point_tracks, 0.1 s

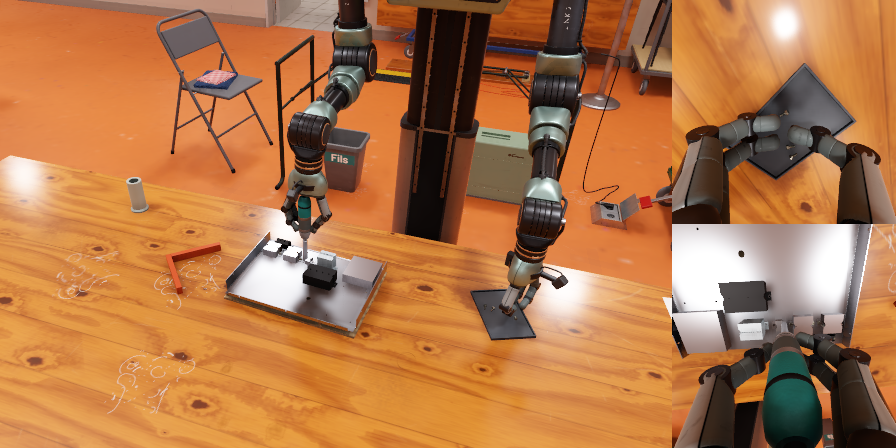R -68 3 1237, -6 83 56, -93 -25 27, 18, tips 0 -18 145, 12 20 146, -12 16 145. L 381 182 1153, -1 82 57, -69 40 -60, 7, tips 0 12 129, 12 -12 130, -12 -11 130. Base. Camera 827, 2 -82 -57
0: (307.0, 178.6, 1.170)
1: (313.2, 226.4, 1.231)
2: (297.9, 222.2, 1.242)
3: (0.000, -0.018, 0.145)
4: (0.012, 0.020, 0.146)
5: (-0.012, 0.016, 0.145)
10: (525.4, 264.3, 1.085)
11: (510.2, 311.0, 1.145)
12: (516.3, 304.8, 1.161)
13: (0.000, 0.012, 0.129)
14: (0.012, -0.012, 0.130)
15: (-0.012, -0.011, 0.130)
base: (0.000, 0.000, 0.000)

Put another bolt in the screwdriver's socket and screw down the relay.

0: (307.1, 180.5, 1.173)
1: (310.6, 227.2, 1.238)
2: (301.1, 224.6, 1.244)
3: (0.000, 0.006, 0.134)
4: (0.012, -0.005, 0.135)
5: (-0.012, 0.001, 0.140)
10: (525.1, 264.4, 1.085)
11: (510.0, 311.1, 1.145)
12: (516.1, 304.9, 1.161)
15: (-0.012, -0.010, 0.130)
